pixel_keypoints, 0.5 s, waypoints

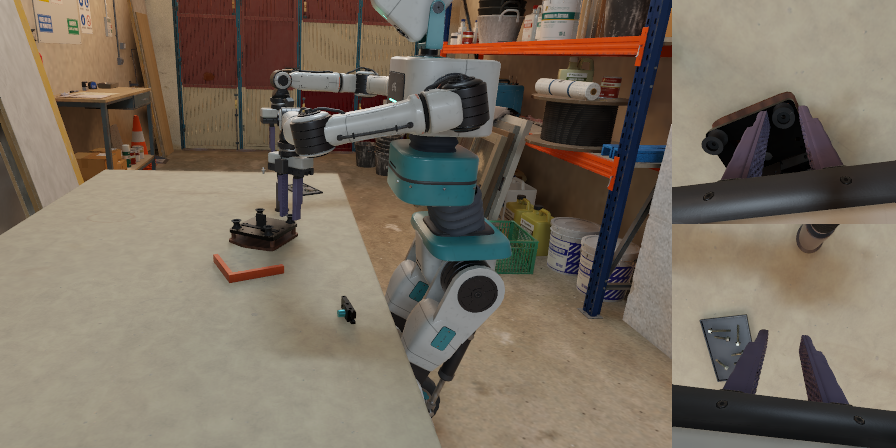R -193 -231 1725, -4 95 32, -95 6 -30, 40. L -128 -29 1389, -3 95 31, 78 22 -59, 38. Base. Camera 491, 4 -95 -32

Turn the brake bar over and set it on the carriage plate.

R444347500452399500435400500 L456400474463468480447463471 B500500500
